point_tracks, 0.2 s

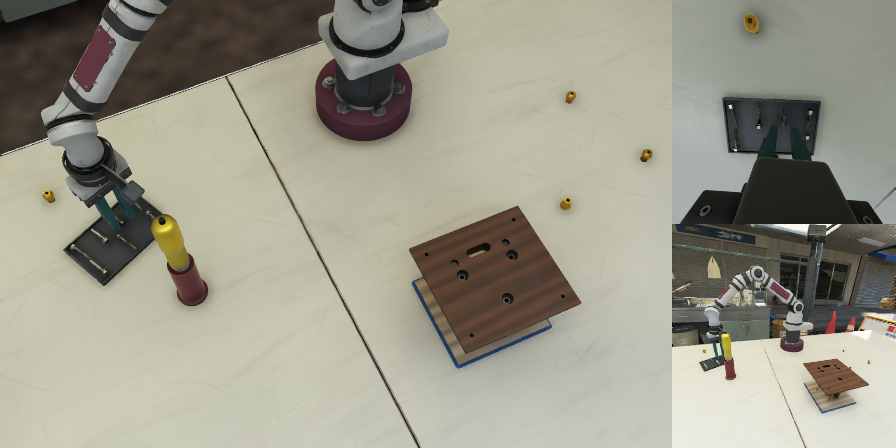R -341 -11 1123, 1 49 87, 68 -64 36, 18. Camera 1005, 0 -49 -87
0: (97.6, 174.8, 1.019)
1: (110.6, 224.1, 1.117)
2: (129.6, 208.6, 1.130)

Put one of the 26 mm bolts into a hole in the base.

0: (98.4, 175.3, 1.021)
1: (110.7, 224.6, 1.118)
2: (129.7, 209.2, 1.132)
